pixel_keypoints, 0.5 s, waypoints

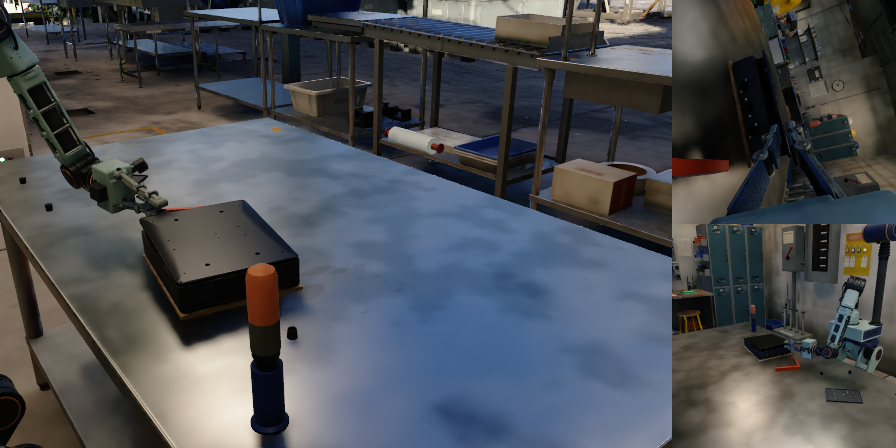R -351 -32 1253, 76 31 -57, 3 -89 -45, 12. Base. Camera 532, -1 -92 -38

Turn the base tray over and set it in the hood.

R287449501323484500321466502 B500500500
